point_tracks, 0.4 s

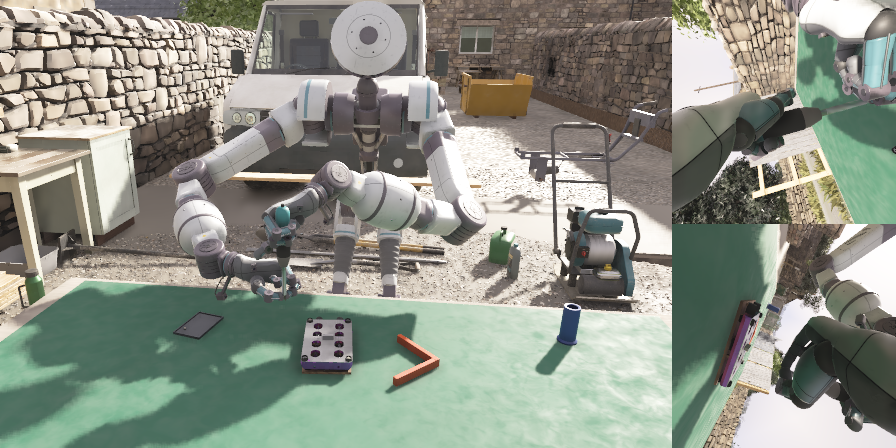R -122 173 1228, 46 41 -79, 89 -24 39, 0, tips 26 48 134, 28 66 136, 9 55 82. L -115 59 1122, 7 68 -73, 99 1 10, 0, tips 84 -119 97, 30 -39 89, 7 -40 73. Base. Camera 689, 0 -95 -33
0: (266.5, 270.8, 1.322)
1: (280.4, 296.1, 1.224)
2: (288.1, 293.6, 1.232)
3: (0.026, 0.048, 0.134)
4: (0.028, 0.066, 0.136)
5: (0.009, 0.055, 0.082)
10: (283.1, 213.2, 1.209)
11: (287.2, 249.7, 1.123)
12: (278.0, 249.6, 1.121)
13: (0.084, -0.119, 0.097)
14: (0.030, -0.039, 0.089)
15: (0.007, -0.040, 0.073)
base: (0.000, 0.000, 0.000)

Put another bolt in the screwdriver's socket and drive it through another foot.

0: (266.6, 274.3, 1.326)
1: (280.5, 295.2, 1.222)
2: (288.2, 292.8, 1.230)
3: (0.024, 0.051, 0.132)
4: (0.029, 0.062, 0.133)
10: (283.2, 214.7, 1.211)
11: (287.4, 251.0, 1.124)
12: (278.3, 251.0, 1.122)
13: (0.083, -0.118, 0.098)
14: (0.031, -0.039, 0.083)
15: (0.007, -0.045, 0.071)
